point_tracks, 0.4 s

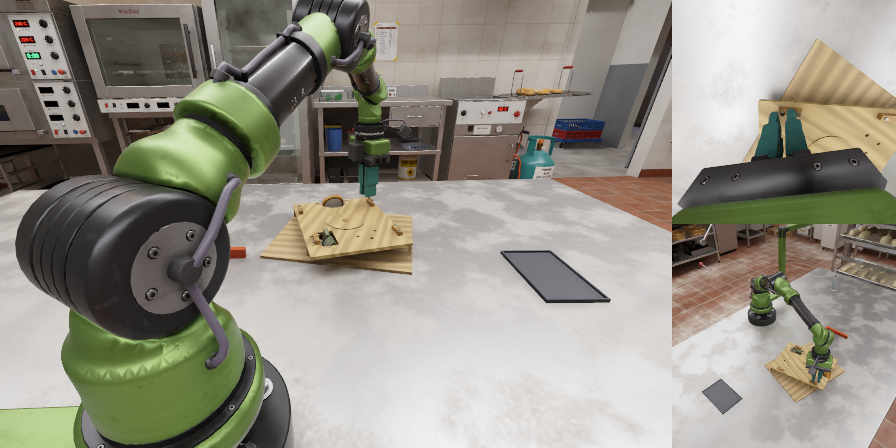R 76 -81 745, 2 90 43, 48 37 -80, 11. Camera 314, -1 -90 -43
0: (368.3, 137.9, 0.694)
1: (363.3, 187.3, 0.757)
2: (370.5, 190.9, 0.733)

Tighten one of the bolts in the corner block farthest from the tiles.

0: (368.0, 138.5, 0.695)
1: (363.1, 187.8, 0.758)
2: (370.3, 191.4, 0.734)
